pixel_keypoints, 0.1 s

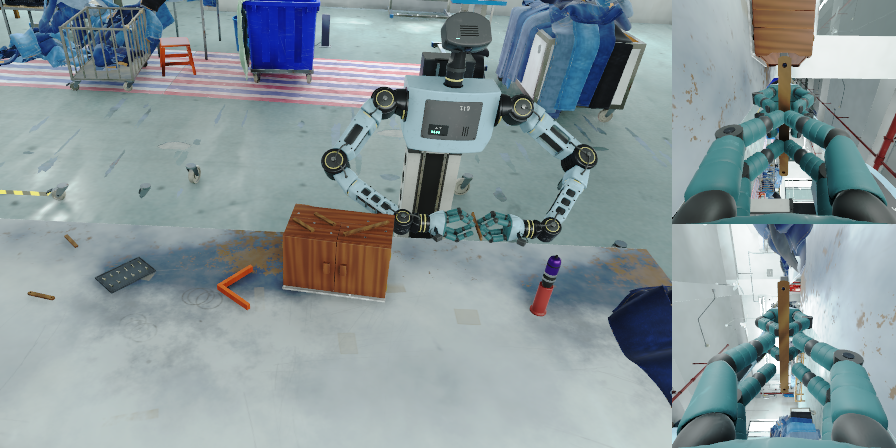R 435 5 1759, 100 5 1, -5 83 56, 17, tips 19 -16 131, 19 16 131, -19 17 131, -19 -17 131. L 476 8 1760, -100 -5 -1, 5 -83 -56, 0, tips 18 6 129, 19 -6 129, -19 -6 129, -19 6 129. Base. Camera 1832, 5 -83 -56

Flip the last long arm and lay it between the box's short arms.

R598498500635496502633506499t500500500i500499500m500500500r500500500 L679505500t500477485i500533474m500534473r500467474 B500500500
